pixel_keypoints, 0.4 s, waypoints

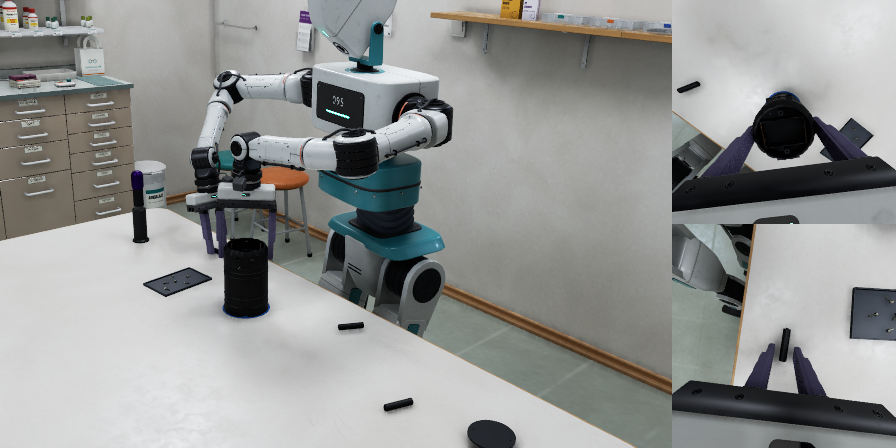R -340 69 2044, 11 97 20, -73 22 -65, 34. L -214 68 1694, -5 94 34, -100 -3 -8, 104. Base. Camera 805, 4 -94 -35

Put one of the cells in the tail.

R375473500384533495378536505 L410470500381540500439543501 B500500500
